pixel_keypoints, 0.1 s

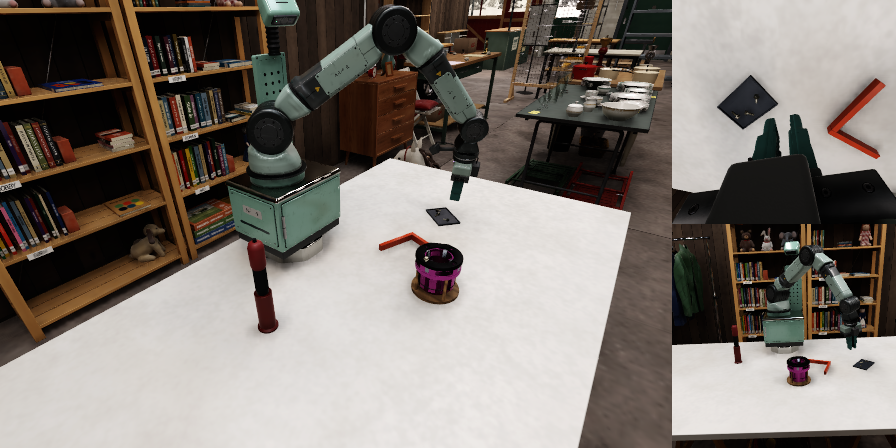R 365 -90 1118, 1 77 64, -34 60 -72, 15. Camera 628, -3 -87 -50

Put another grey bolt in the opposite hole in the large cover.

R621407559619455545615464541
